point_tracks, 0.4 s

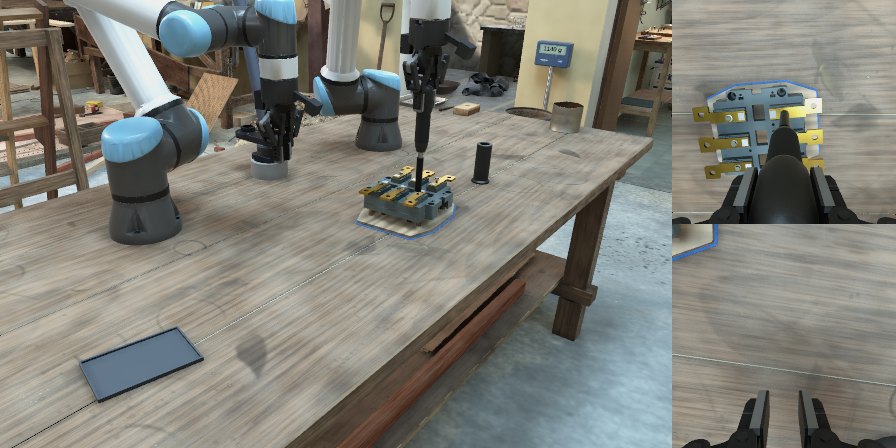R -113 -156 1160, 0 91 42, -53 35 -77, 20. L 176 -251 1104, 0 91 42, -65 33 -69, 35. Camera 520, 1 -91 -42
0: (278.6, 90.7, 1.111)
1: (286.8, 146.2, 1.176)
2: (275.3, 151.0, 1.145)
10: (427.7, 33.4, 1.053)
11: (416.1, 99.2, 1.085)
12: (431.0, 94.5, 1.123)

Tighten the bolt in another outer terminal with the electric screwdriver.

10: (428.0, 35.1, 1.054)
11: (421.3, 99.2, 1.098)
12: (426.7, 97.5, 1.112)
